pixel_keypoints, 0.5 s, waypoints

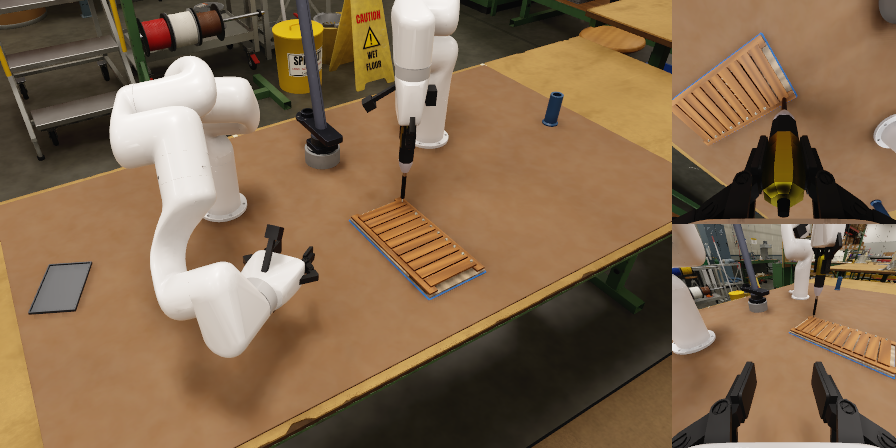R -87 58 1118, 33 -45 83, 94 21 -26, 60. L 166 -207 1325, 1 77 64, -2 -64 77, 33. Camera 900, -1 -77 -64

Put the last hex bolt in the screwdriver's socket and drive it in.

R429592500 L574297502570365492570371511
